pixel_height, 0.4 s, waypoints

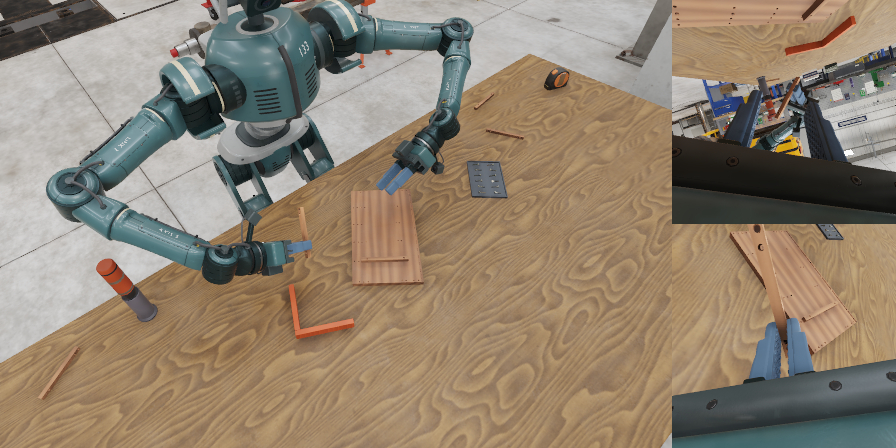R -124 733 556, 69 48 54, 72 -57 -41, 9. L 74 708 707, -71 43 -56, 34 -49 -81, 44. Base. Camera 851, -5 76 64, 100 7 0

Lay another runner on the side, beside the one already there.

R341213135533505478492 L385167168474499541500 B500500500
